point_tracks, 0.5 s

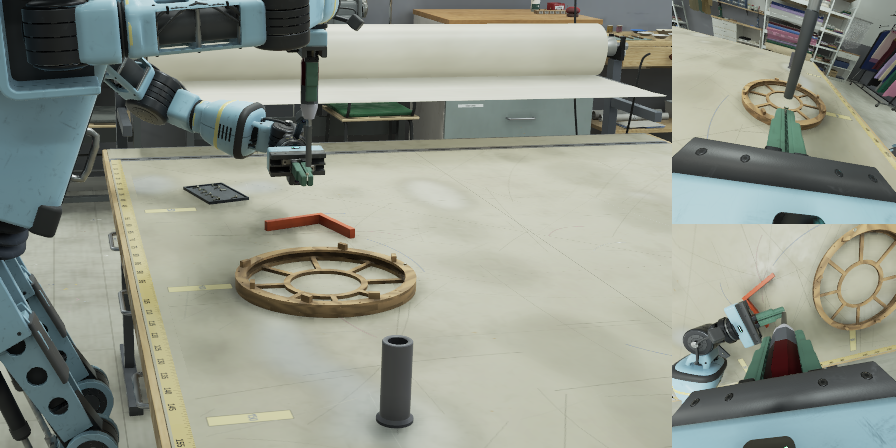R -49 -245 2027, -2 96 28, 17 28 -95, 32. L -57 -86 2084, 23 41 -88, -97 5 -23, 2. Base. Camera 620, 2 -96 -28
0: (309.3, 27.2, 1.994)
1: (306.7, 89.8, 2.052)
2: (310.7, 94.4, 2.003)
10: (292.9, 156.0, 2.190)
11: (299.7, 178.4, 2.081)
12: (310.7, 178.0, 2.086)
base: (0.000, 0.000, 0.000)

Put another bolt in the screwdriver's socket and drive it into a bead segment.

0: (308.8, 34.9, 1.998)
1: (307.7, 98.5, 2.041)
2: (308.0, 100.4, 2.022)
10: (292.8, 155.9, 2.190)
11: (300.0, 178.4, 2.081)
12: (310.3, 178.0, 2.086)
